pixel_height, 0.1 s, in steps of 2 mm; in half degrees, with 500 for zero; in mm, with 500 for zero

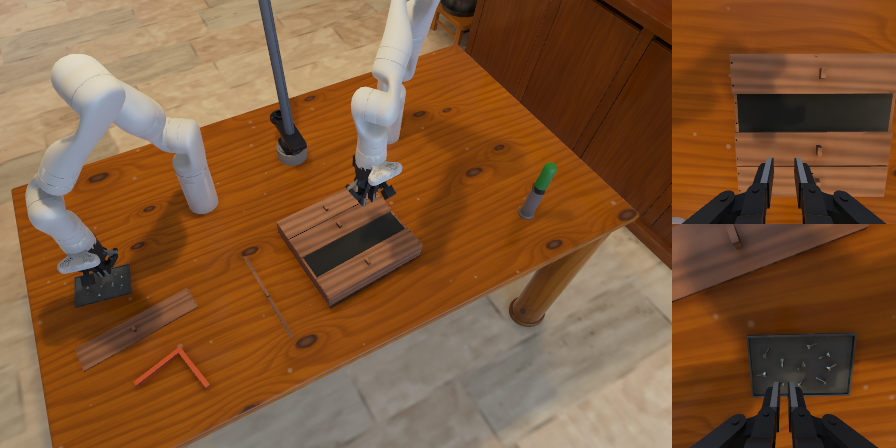R -617 1134 652, -1 100 6, -96 0 -28, 8. L 89 1024 817, 0 100 -1, -84 0 -54, 22. Camera 1966, 0 82 58, 100 -1 0

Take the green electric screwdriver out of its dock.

R105272407500500500501 L384187484500500500500
